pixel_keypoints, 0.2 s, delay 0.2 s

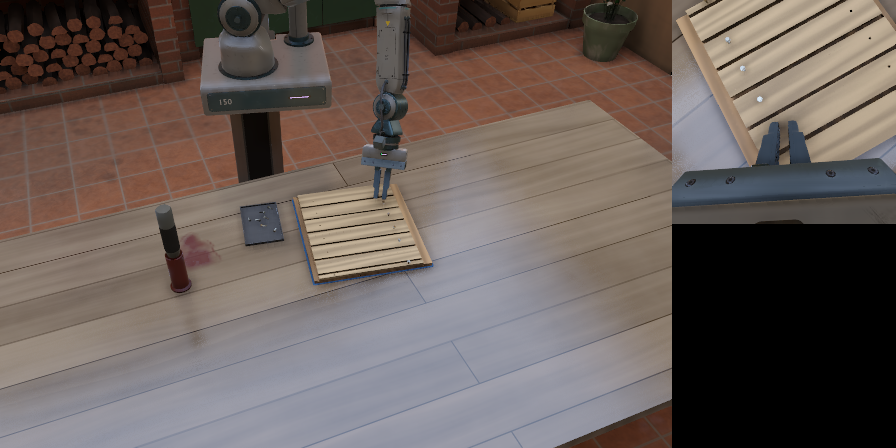R 115 -78 1672, -9 96 27, -98 -14 17, 10. Base. Camera 1097, 0 -75 -66

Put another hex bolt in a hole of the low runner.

R521395459525459481513457481 B500500500
